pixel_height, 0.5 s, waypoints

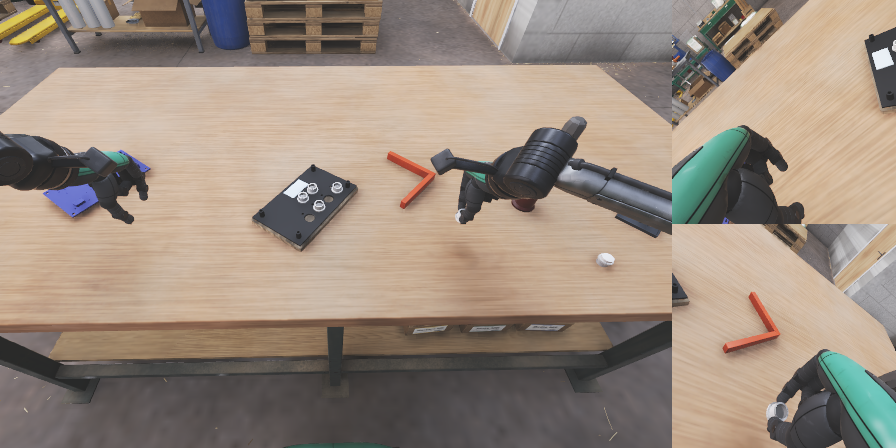R 237 427 389, 0 100 0, 17 1 99, 8, tips 15 30 124, 15 61 125, 7 44 65, -10 42 57, -22 41 52. L -351 401 377, 0 100 0, -6 0 -100, 24, tips 15 -20 125, 15 -74 125, 6 -43 74, -10 -40 66, -21 -39 60. Base. Head -1 42. Camera 515, 0 77 64, 100 0 0

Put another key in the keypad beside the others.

R362183088501479499492t501507498i501493498m500500500r500500500l500500500 L134204114500500500499t501500500i500500500m500500500r500500500l501500500 B500500500
